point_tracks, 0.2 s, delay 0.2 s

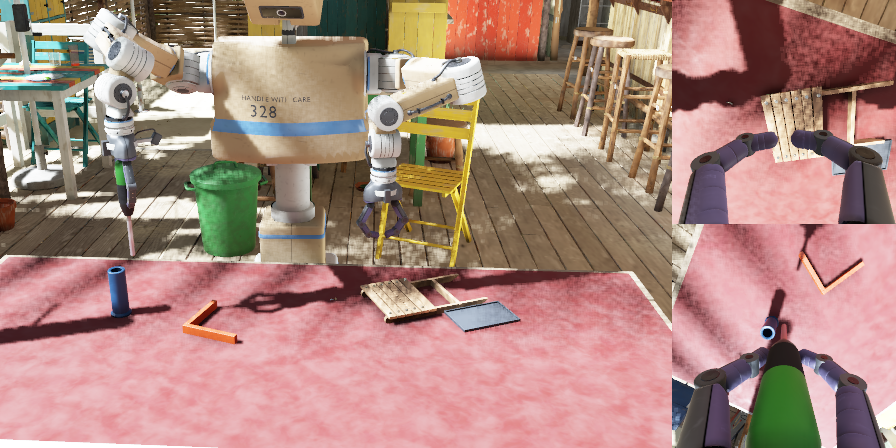R -453 -56 1565, 0 93 38, 49 33 -81, 28, tips 0 -23 145, 0 22 146. L 110 34 1731, 0 93 37, 97 -9 23, 12, tips 0 15 130, 0 -14 130. Base. Camera 828, 0 -93 -37
0: (120.7, 144.0, 1.520)
1: (123.8, 194.1, 1.585)
2: (129.6, 200.7, 1.546)
3: (0.000, -0.023, 0.145)
4: (0.000, 0.022, 0.146)
10: (382.1, 190.0, 1.687)
11: (387.1, 236.5, 1.735)
12: (374.4, 237.8, 1.728)
13: (0.000, 0.015, 0.130)
14: (0.000, -0.014, 0.130)
base: (0.000, 0.000, 0.000)

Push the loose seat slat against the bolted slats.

0: (121.8, 143.3, 1.520)
1: (125.8, 194.5, 1.578)
2: (129.8, 199.1, 1.551)
3: (0.000, 0.004, 0.134)
4: (0.000, -0.018, 0.123)
10: (383.0, 190.3, 1.687)
11: (388.0, 236.8, 1.735)
12: (375.2, 238.1, 1.728)
14: (0.000, -0.014, 0.131)
base: (-0.004, -0.031, -0.047)
